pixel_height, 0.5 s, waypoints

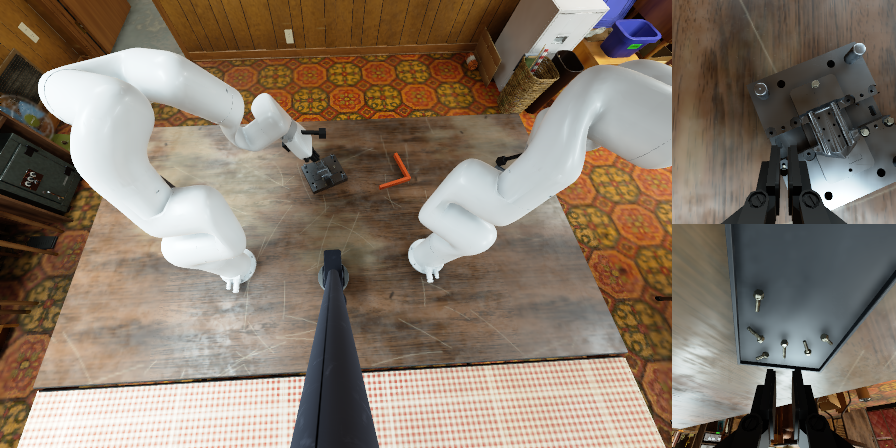R 710 725 452, 34 91 -24, 57 0 82, 13. L -88 718 564, 48 88 2, 5 0 -100, 6. Camera 782, 0 93 36, 100 0 0

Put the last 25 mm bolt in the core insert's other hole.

R521183040500500500496 L312156057500500500494
